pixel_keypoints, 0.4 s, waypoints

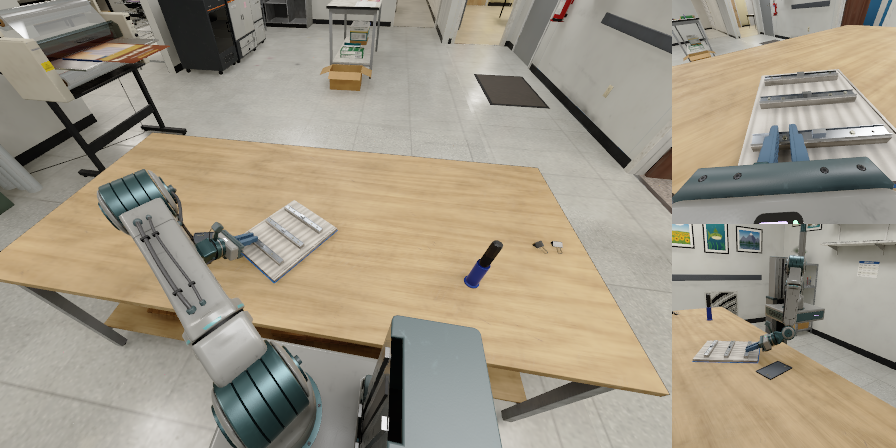R -300 49 967, 60 -21 77, 75 48 -45, 14. Base. Head -80 47. Camera 784, 0 -68 -73

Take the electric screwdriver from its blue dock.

R385533497 B500500500
